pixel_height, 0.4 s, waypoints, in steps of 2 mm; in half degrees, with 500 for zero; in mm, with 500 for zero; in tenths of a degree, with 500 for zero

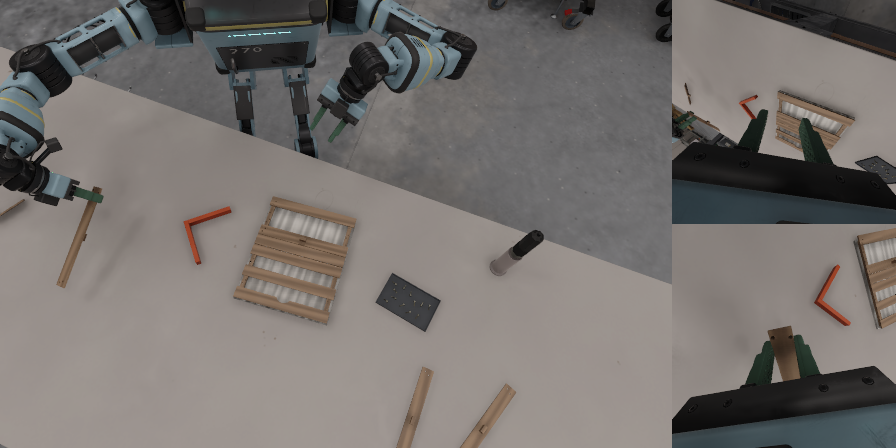R -556 886 484, 44 88 18, 86 -35 -38, 29. L 5 832 661, -47 85 -24, 85 37 -37, 45. Base. Camera 1811, 4 90 43, 100 -5 0

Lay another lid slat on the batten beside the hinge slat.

R119180492538531469471 L292129502496505526488 B500500500
